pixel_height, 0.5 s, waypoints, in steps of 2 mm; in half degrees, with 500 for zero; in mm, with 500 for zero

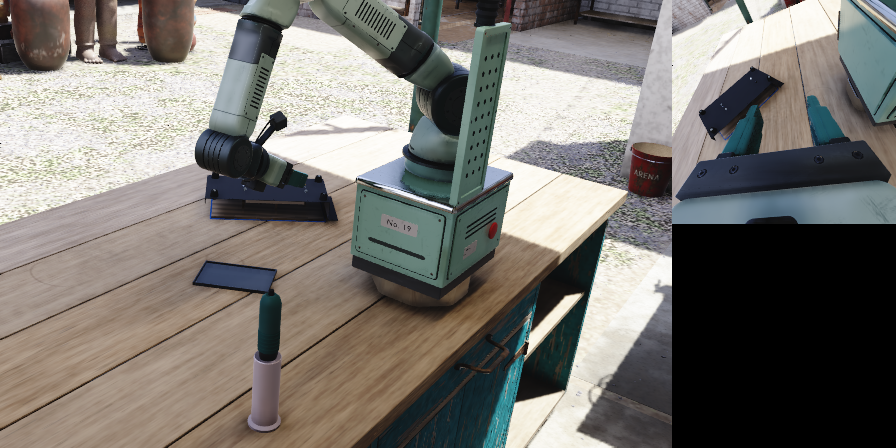R -53 506 1372, 44 41 79, 83 14 -54, 58. Camera 1478, 3 40 91, 100 -8 0

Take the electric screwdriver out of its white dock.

R268184508457482520500
